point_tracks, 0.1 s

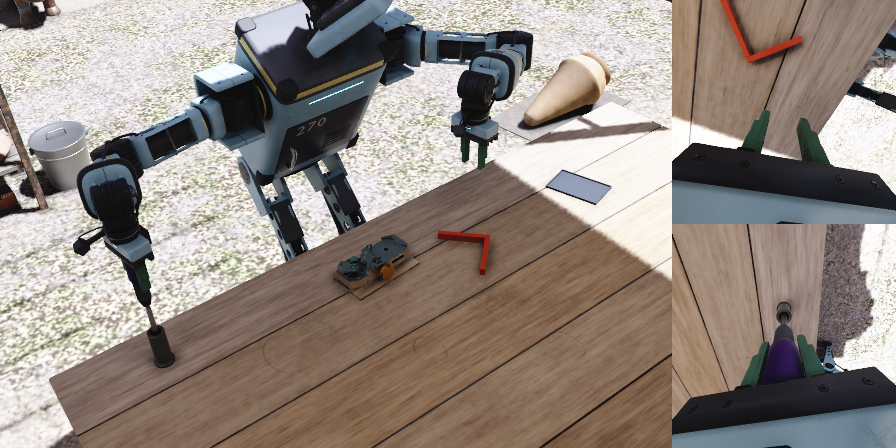R -406 116 1597, 9 78 62, -70 -40 60, 36. L 346 -160 1947, 8 78 62, -69 -41 60, 39. Base. Camera 1288, -8 -78 -62
0: (123.2, 234.1, 1.523)
1: (145.6, 285.2, 1.580)
2: (130.7, 273.2, 1.614)
10: (473.9, 118.2, 1.873)
11: (463.1, 155.2, 1.965)
12: (481.8, 163.7, 1.930)
base: (0.000, 0.000, 0.000)

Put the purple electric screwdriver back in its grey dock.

0: (124.1, 237.3, 1.528)
1: (145.1, 287.0, 1.588)
2: (132.9, 277.0, 1.616)
